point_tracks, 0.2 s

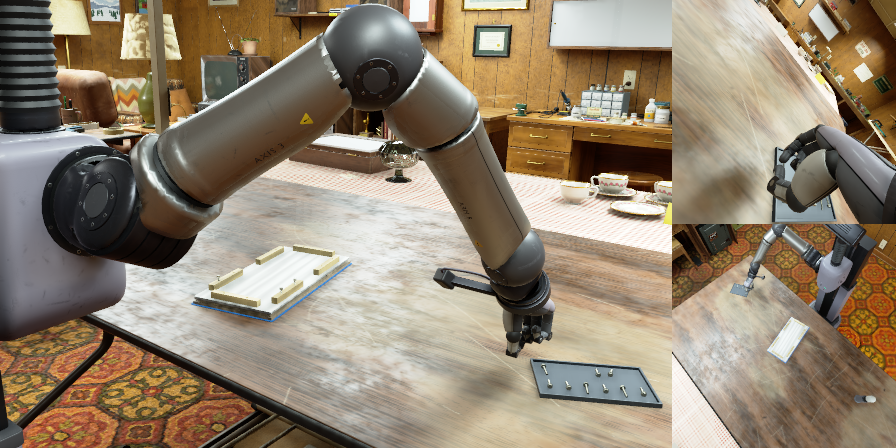R 246 173 862, -1 94 34, 61 -26 75, 0, tips 14 30 90, 15 48 92, 5 36 63, -8 34 55. Base. Camera 438, 1 -96 -27
0: (528.1, 269.6, 0.822)
1: (515.2, 354.8, 0.855)
2: (521.0, 348.7, 0.870)
3: (0.014, 0.030, 0.090)
4: (0.015, 0.048, 0.092)
5: (0.005, 0.036, 0.063)
6: (-0.008, 0.034, 0.055)
base: (0.000, 0.000, 0.000)

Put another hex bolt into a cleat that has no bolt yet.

0: (549.4, 280.5, 0.802)
1: (532.0, 364.9, 0.841)
2: (540.8, 359.5, 0.853)
